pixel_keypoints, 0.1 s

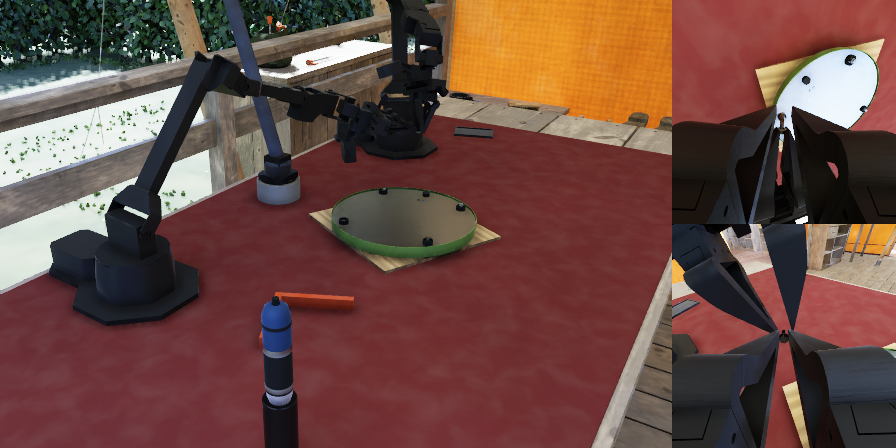R 168 -214 1461, 92 24 32, 20 41 -89, 8. L 192 -218 1466, -8 99 9, 31 11 -94, 14. Camera 589, 0 -90 -43

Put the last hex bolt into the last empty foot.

R525336500571358498573362502 L588276500586355499578355503
